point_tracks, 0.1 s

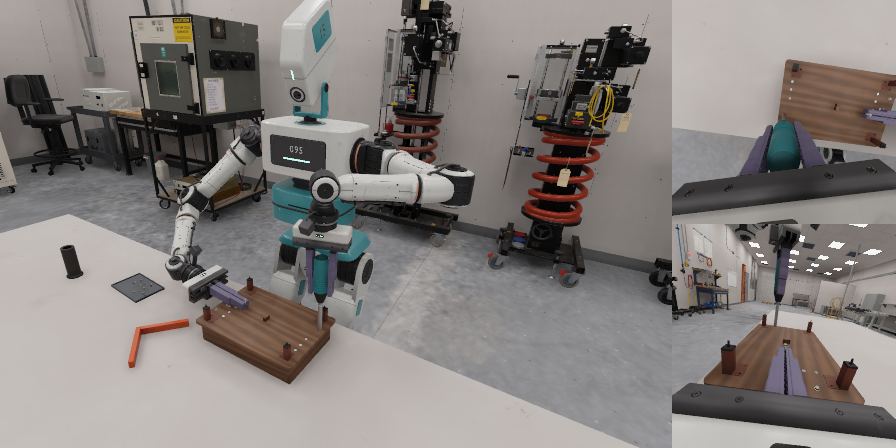R -255 218 998, 85 34 -40, -50 33 -80, 2. L -36 157 882, -4 92 39, -97 -13 20, 37. Base. Camera 687, 4 -92 -40
0: (210.3, 285.0, 1.045)
1: (244.6, 300.7, 1.007)
2: (239.0, 304.7, 0.989)
10: (321.3, 243.2, 0.835)
11: (308.7, 285.7, 0.888)
12: (331.3, 289.7, 0.876)
base: (0.000, 0.000, 0.000)

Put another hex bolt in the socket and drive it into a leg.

0: (211.3, 287.4, 1.048)
1: (245.5, 304.1, 1.011)
2: (239.6, 308.4, 0.993)
10: (321.4, 245.0, 0.836)
11: (316.1, 288.5, 0.885)
12: (324.0, 289.9, 0.881)
